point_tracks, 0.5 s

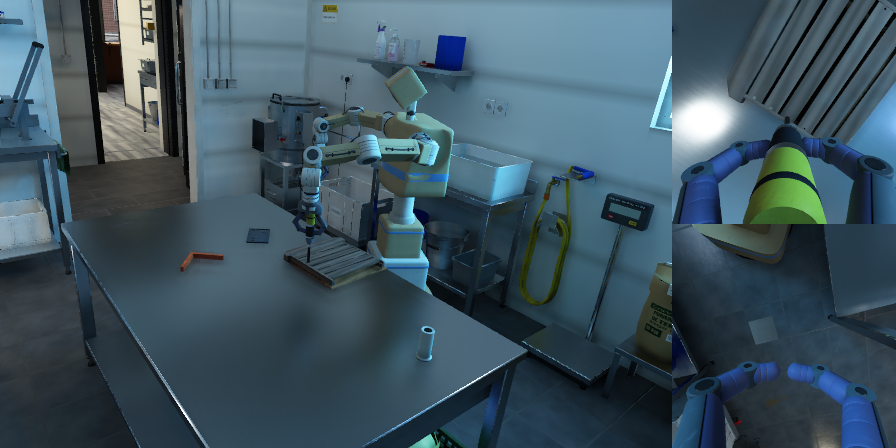R -101 -252 2791, -6 93 36, -93 8 -36, 6, tips 0 -12 130, 0 11 131. L -101 38 1873, -6 87 49, 97 17 -19, 23, tips 0 22 130, 0 -18 129. Base. Camera 894, 7 -93 -37
0: (318.1, 157.4, 2.748)
1: (319.2, 178.2, 2.796)
2: (314.8, 178.4, 2.786)
3: (0.000, -0.012, 0.130)
4: (0.000, 0.011, 0.131)
10: (309.2, 205.0, 1.813)
11: (313.6, 234.2, 1.869)
12: (302.7, 232.2, 1.877)
13: (0.000, 0.022, 0.130)
14: (0.000, -0.018, 0.129)
base: (0.000, 0.000, 0.000)

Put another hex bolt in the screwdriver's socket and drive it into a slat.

3: (0.000, -0.011, 0.130)
4: (0.000, 0.011, 0.130)
10: (309.7, 205.1, 1.812)
11: (312.2, 233.9, 1.868)
12: (305.0, 232.6, 1.873)
13: (0.000, 0.003, 0.119)
14: (0.000, 0.010, 0.109)
